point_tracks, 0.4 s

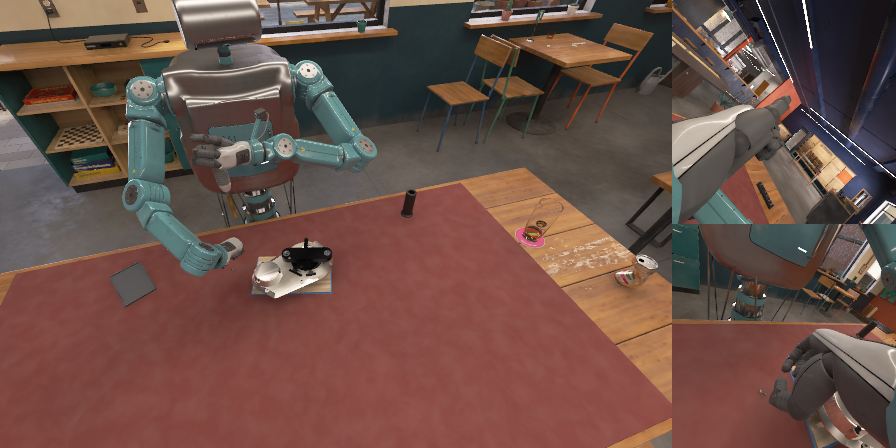R -332 114 990, -21 53 82, 55 -63 55, 4, tips 17 33 106, 18 60 107, 6 44 74. L -336 -168 705, -99 -11 -10, -1 -60 80, 0, tips 66 -94 80, 22 -40 74, 5 -41 74. Base. Camera 850, 1 -70 -71
0: (227.5, 240.7, 0.891)
1: (227.4, 261.6, 0.983)
2: (232.9, 256.4, 0.996)
3: (0.017, 0.033, 0.106)
4: (0.018, 0.060, 0.107)
5: (0.006, 0.044, 0.074)
10: (240.1, 155.4, 0.717)
11: (187.5, 146.6, 0.713)
12: (184.2, 150.2, 0.697)
13: (0.066, -0.094, 0.080)
14: (0.022, -0.040, 0.074)
15: (0.005, -0.041, 0.074)
base: (0.000, 0.000, 0.000)

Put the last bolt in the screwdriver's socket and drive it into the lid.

0: (230.1, 239.8, 0.903)
1: (228.5, 262.9, 0.989)
2: (233.7, 257.6, 1.004)
3: (0.018, 0.034, 0.106)
4: (0.017, 0.061, 0.107)
10: (240.8, 153.4, 0.713)
11: (188.0, 144.8, 0.710)
12: (184.7, 148.4, 0.694)
13: (0.064, -0.096, 0.080)
14: (0.022, -0.040, 0.069)
15: (0.005, -0.043, 0.069)
